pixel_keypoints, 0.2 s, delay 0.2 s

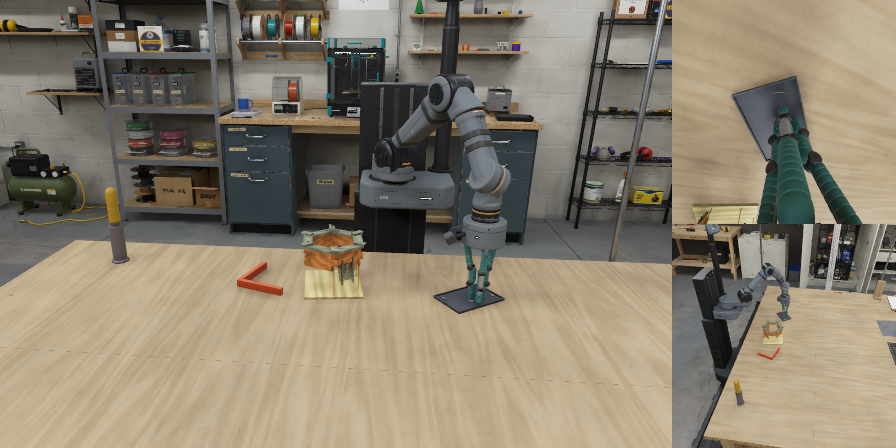R 352 176 1251, 0 95 33, 83 18 -53, 14. Base. Camera 595, 0 -94 -33

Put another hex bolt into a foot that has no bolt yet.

R644537500634602498645606502 B500500500
